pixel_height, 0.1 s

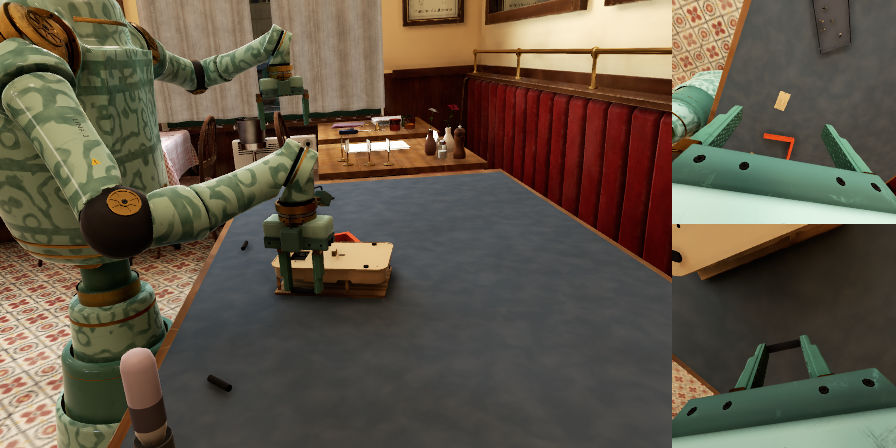R -81 382 836, 0 100 0, 96 0 -28, 45. L -152 180 1458, 0 100 0, 96 0 30, 110. Base. Camera 465, -2 31 95, 100 6 0

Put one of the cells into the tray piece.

R301271092500467500490 L284122285 B500500500
